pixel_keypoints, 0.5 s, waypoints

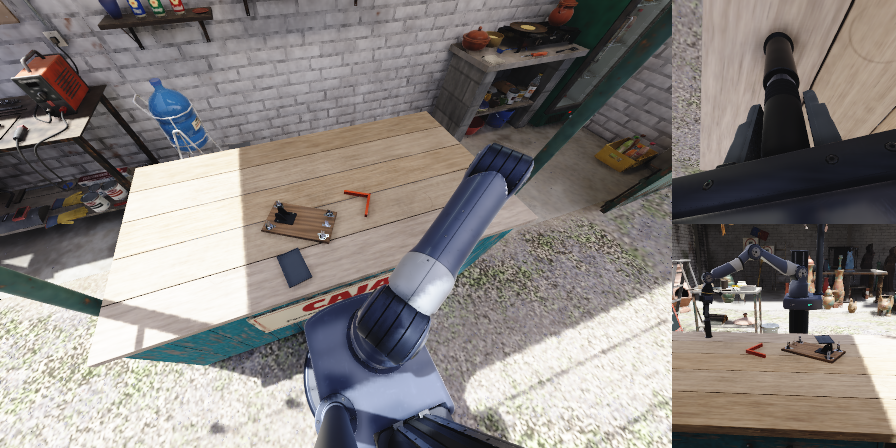R 544 -108 910, 10 45 89, -80 -49 34, 39. Base. Camera 1604, 0 -57 -82

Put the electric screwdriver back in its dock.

R646430498641465495624453501 B500500500
